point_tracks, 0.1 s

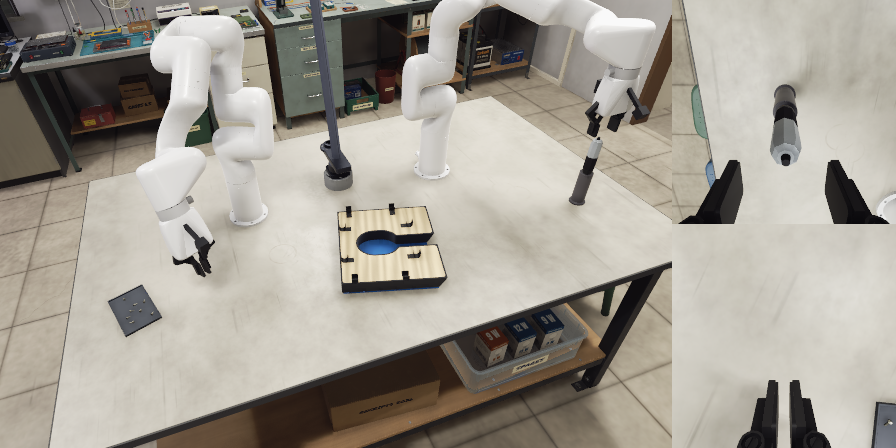R -338 105 1152, 30 86 41, -72 48 -49, 8. L 755 -276 1293, 6 77 64, -94 25 -22, 62. Camera 923, -6 -77 -64
0: (179.7, 223.7, 1.103)
1: (205.4, 261.9, 1.159)
2: (195.7, 267.9, 1.145)
10: (616.9, 84.3, 1.216)
11: (590.7, 128.2, 1.284)
12: (614.5, 122.2, 1.302)

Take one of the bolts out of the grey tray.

0: (165.5, 225.8, 1.095)
1: (187.4, 266.0, 1.151)
2: (175.8, 270.2, 1.142)
10: (617.0, 84.3, 1.216)
11: (590.7, 128.2, 1.284)
12: (614.6, 122.2, 1.302)
